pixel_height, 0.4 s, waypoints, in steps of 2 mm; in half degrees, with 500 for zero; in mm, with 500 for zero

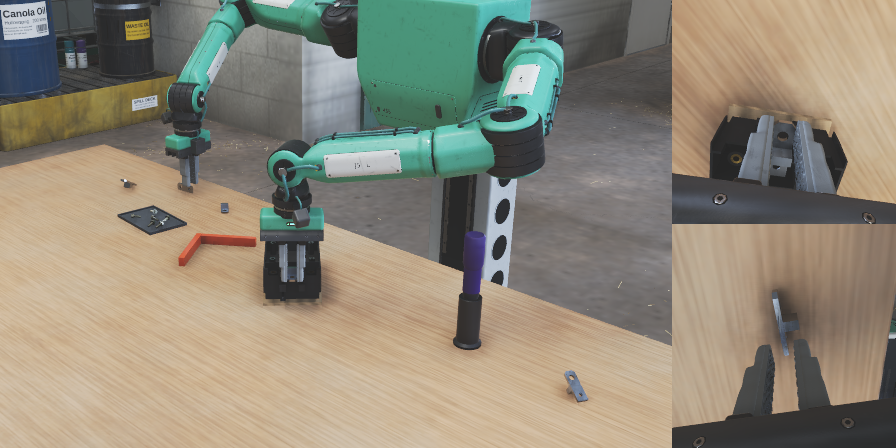R -357 685 2024, 0 100 0, 59 0 80, 17. L -72 650 1399, 0 100 0, -100 0 -4, 17. Camera 1479, 0 37 93, 100 -1 0

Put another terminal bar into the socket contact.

R189186388500500500500 L291273415500500500483
